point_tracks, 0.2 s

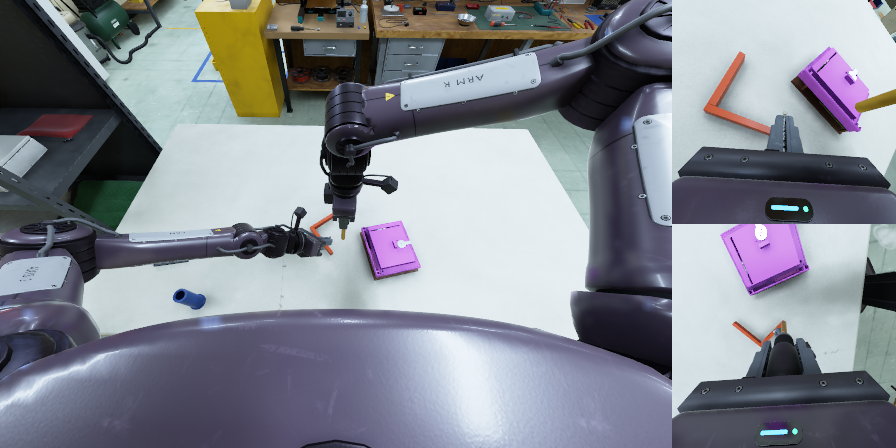R 20 -16 565, 0 50 87, -8 87 -49, 35. L -28 57 740, 64 5 77, 71 36 -61, 2. Base. Head 0 60. Camera 747, 0 -50 -87
0: (344.7, 186.2, 0.461)
1: (343.6, 207.5, 0.578)
2: (342.3, 226.0, 0.551)
10: (299.0, 240.7, 0.647)
11: (328.9, 241.5, 0.733)
12: (324.3, 238.9, 0.746)
base: (0.000, 0.000, 0.000)
head: (0.000, 1.048)

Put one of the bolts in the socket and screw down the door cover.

0: (344.0, 184.6, 0.468)
1: (344.1, 211.8, 0.577)
2: (340.9, 217.8, 0.568)
10: (301.1, 250.8, 0.644)
11: (332.3, 245.8, 0.725)
12: (328.5, 241.9, 0.736)
head: (0.000, 1.049)
